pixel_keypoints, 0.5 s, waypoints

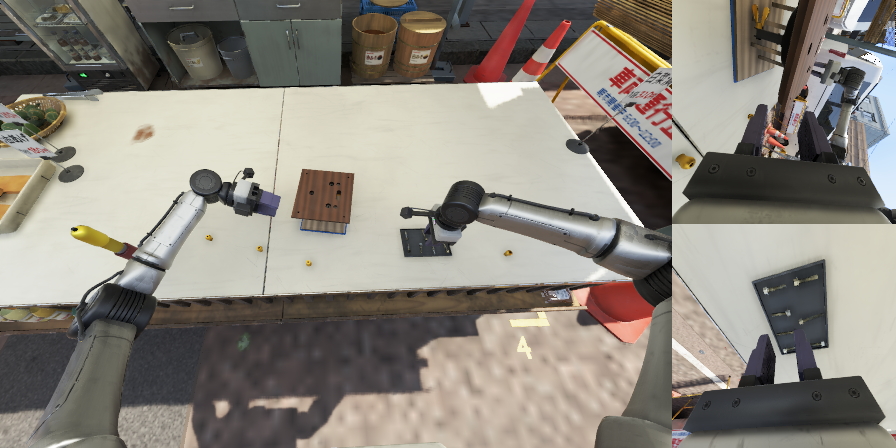R 276 38 641, 0 49 87, 5 -87 49, 26. L -178 -52 642, 91 26 31, 40 -41 -82, 40. Base. Head -2 63. Camera 671, 0 -45 -89

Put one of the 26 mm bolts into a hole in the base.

R610495519599532522585519507 L384430288434465408419475380 B500500500
